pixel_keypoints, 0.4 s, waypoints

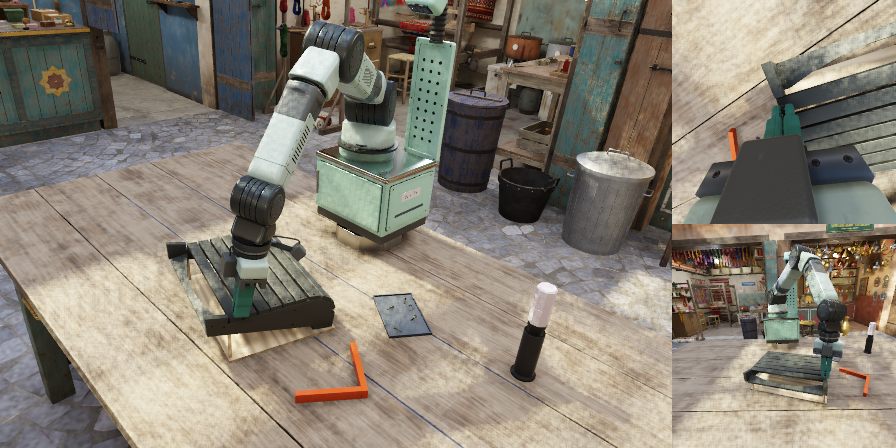R -179 159 963, -21 89 40, -37 -45 81, 6. Camera 713, 5 -88 -47

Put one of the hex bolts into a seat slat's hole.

R413540499407632493402613505
